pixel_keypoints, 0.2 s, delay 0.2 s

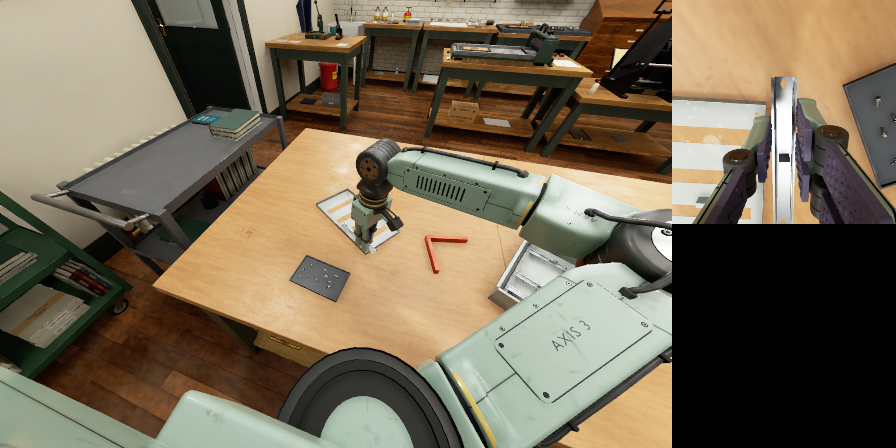R 82 45 614, 0 68 74, -77 47 -44, 15. Base. Head 17 47. Camera 1337, 0 -68 -73

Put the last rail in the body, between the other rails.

R576478485570525476560526498 B500500500
